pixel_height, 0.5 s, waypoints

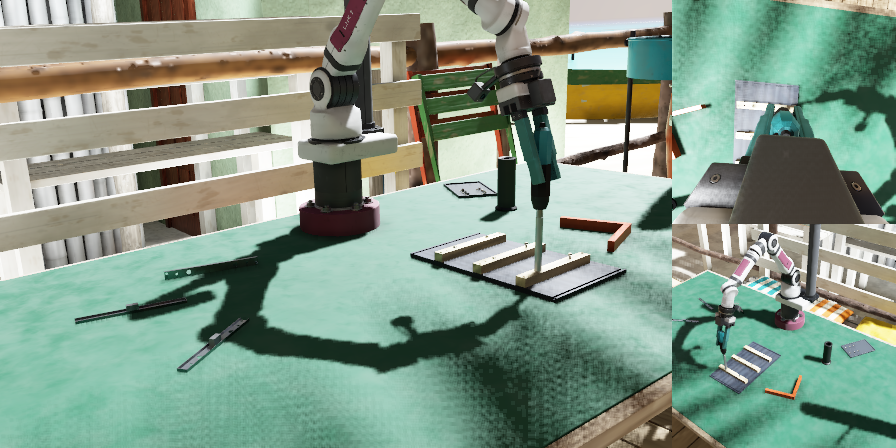R 301 219 1030, 20 94 -27, -80 0 -60, 27. Camera 396, -1 26 96, 100 5 0

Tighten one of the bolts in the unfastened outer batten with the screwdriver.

R543177171500500500473
